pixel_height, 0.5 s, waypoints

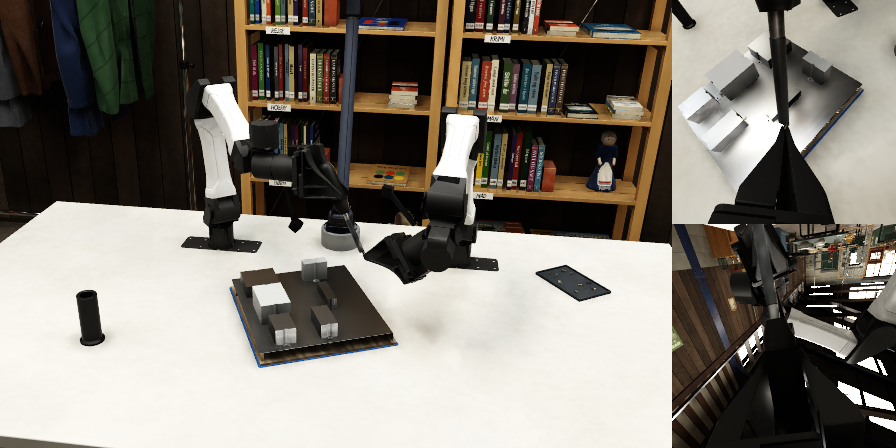R 17 529 1377, 91 -7 -42, 42 9 90, 33. L 78 647 1336, -70 66 28, 57 27 78, 1. Camera 791, 1 40 92, 100 -2 0

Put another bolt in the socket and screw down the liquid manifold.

R339193262500500500490 L367254145500500500499
